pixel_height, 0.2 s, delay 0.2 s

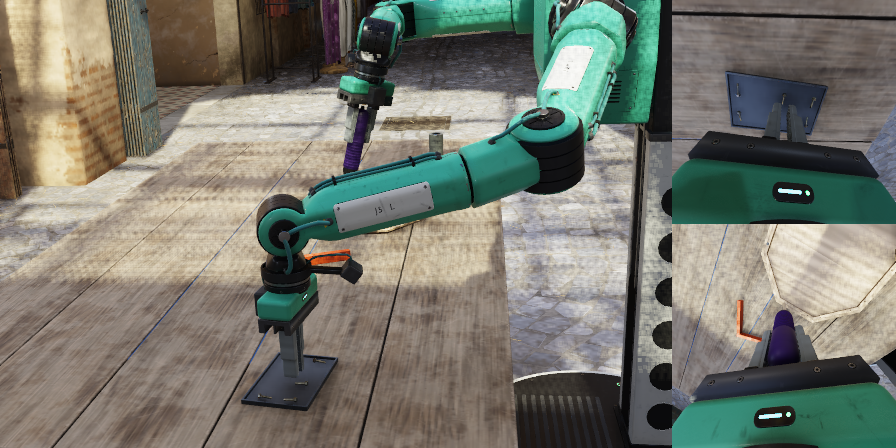R 26 375 1741, -24 97 0, 79 19 58, 33. L -88 555 1074, 0 100 0, -32 0 -95, 10. Base. Camera 589, -2 31 95, 100 5 0

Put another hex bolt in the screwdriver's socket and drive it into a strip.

R355139206500500500490 L294371022500501500501 B500500500
